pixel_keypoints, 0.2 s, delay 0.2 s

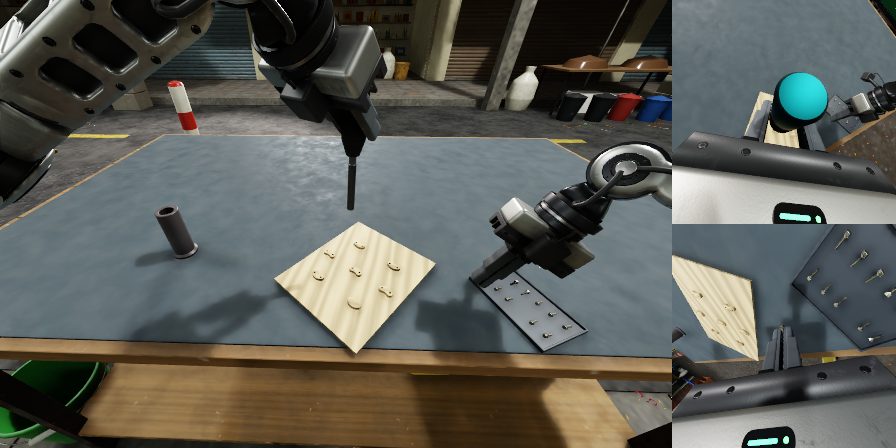R 235 85 407, -47 69 55, 83 56 0, 2. L 27 -127 328, 43 23 87, 79 37 -49, 35. Base. Camera 373, 0 -80 -61

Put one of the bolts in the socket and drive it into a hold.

R703499541620555491628563527 L511238493554355522541351470 B500500500
